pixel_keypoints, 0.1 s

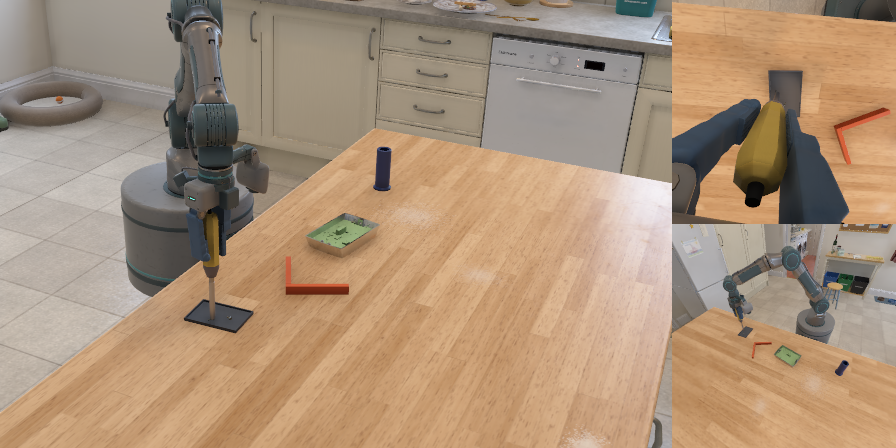R -227 47 1612, -5 90 44, 61 -32 72, 30. Base. Camera 914, 3 -90 -44

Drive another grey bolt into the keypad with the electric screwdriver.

R375447503369539504382528502
